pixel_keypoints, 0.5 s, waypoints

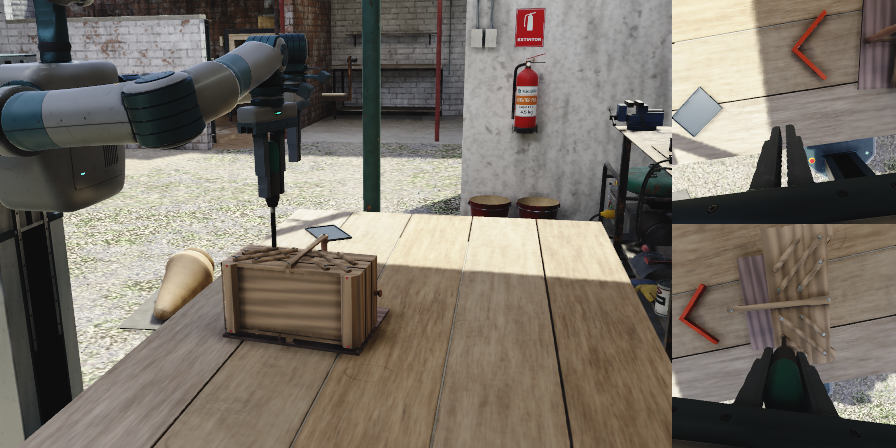R -127 -68 1354, 2 96 27, -55 24 -80, 32. L -103 -168 1701, 1 96 27, -24 26 -93, 7. Base. Camera 1329, -2 -96 -26

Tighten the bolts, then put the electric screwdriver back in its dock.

R450347489459435486446442491 L457325500456399498460397502 B500500500
